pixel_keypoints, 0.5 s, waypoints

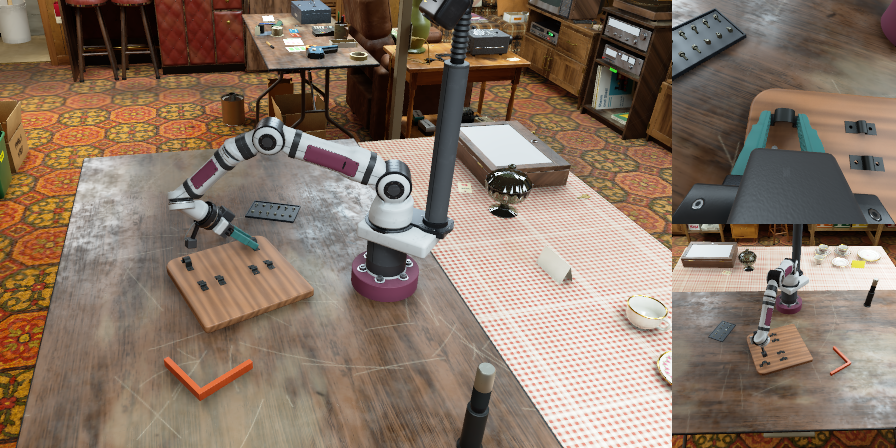R -231 46 1618, 58 43 69, 52 46 -72, 32. Camera 932, 3 -85 -52

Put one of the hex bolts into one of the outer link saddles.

R376481486404503487413516487
